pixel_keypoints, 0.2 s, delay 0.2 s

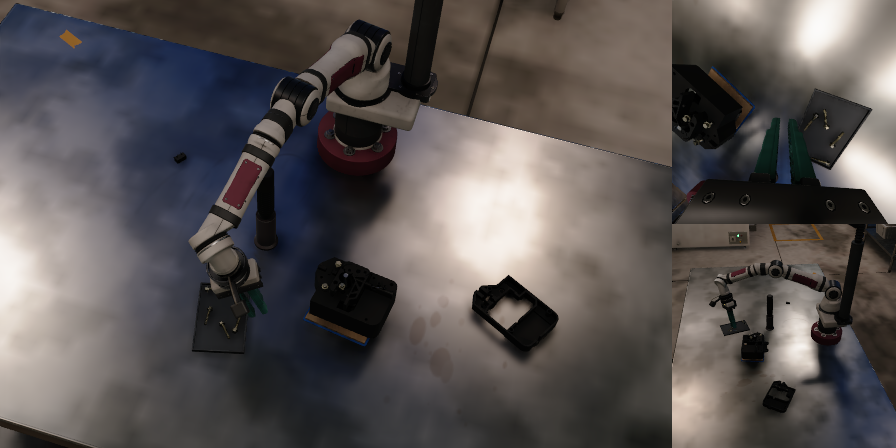R -143 153 1746, 23 51 83, -96 28 9, 12. Camera 1568, 5 -60 -80

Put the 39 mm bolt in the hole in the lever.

R394595508411641510393637510
